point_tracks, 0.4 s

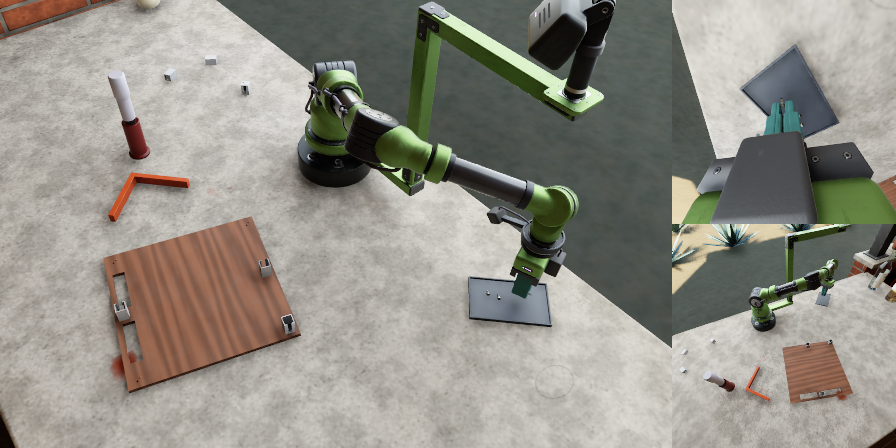R 342 116 1156, -1 66 75, -53 63 -57, 6. Camera 970, 0 -68 -74
0: (538.1, 244.5, 1.066)
1: (523.9, 281.3, 1.163)
2: (518.8, 291.1, 1.148)

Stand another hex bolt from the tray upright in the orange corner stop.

0: (493.2, 240.8, 1.048)
1: (475.8, 274.6, 1.150)
2: (470.2, 283.5, 1.137)
